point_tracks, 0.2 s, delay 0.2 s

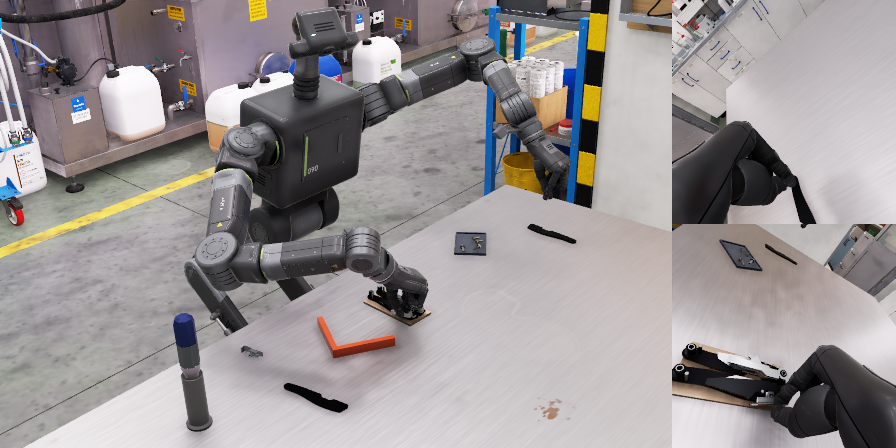R 146 184 1762, 3 85 53, 91 -24 35, 0, tips 14 37 125, 17 49 125, 6 45 63, -10 43 56, -22 42 51. L 514 -68 2007, 5 90 44, -71 -27 65, 0, tips 7 -49 122, 18 -43 123, 6 -44 74, -10 -41 66, -21 -39 60. Base. Camera 973, -5 -90 -44
0: (404.5, 262.9, 1.699)
1: (399.4, 310.7, 1.759)
2: (407.6, 308.0, 1.766)
3: (0.014, 0.037, 0.125)
4: (0.017, 0.049, 0.125)
5: (0.006, 0.045, 0.063)
6: (-0.010, 0.043, 0.056)
7: (-0.022, 0.042, 0.051)
10: (549.9, 148.5, 1.954)
11: (543.2, 193.8, 2.013)
12: (550.5, 195.9, 2.000)
13: (0.007, -0.049, 0.122)
14: (0.018, -0.043, 0.123)
15: (0.006, -0.044, 0.074)
16: (-0.010, -0.041, 0.066)
17: (-0.021, -0.039, 0.060)
base: (0.000, 0.000, 0.000)

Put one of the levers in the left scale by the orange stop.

0: (404.3, 262.9, 1.699)
1: (397.7, 311.2, 1.758)
2: (409.1, 307.6, 1.767)
3: (0.015, 0.029, 0.124)
4: (0.015, 0.064, 0.126)
5: (0.006, 0.044, 0.067)
6: (-0.010, 0.042, 0.059)
7: (-0.022, 0.041, 0.053)
10: (549.9, 148.4, 1.954)
11: (543.2, 193.8, 2.013)
12: (550.4, 195.9, 2.000)
13: (0.015, -0.043, 0.124)
14: (0.017, -0.050, 0.125)
16: (-0.010, -0.041, 0.065)
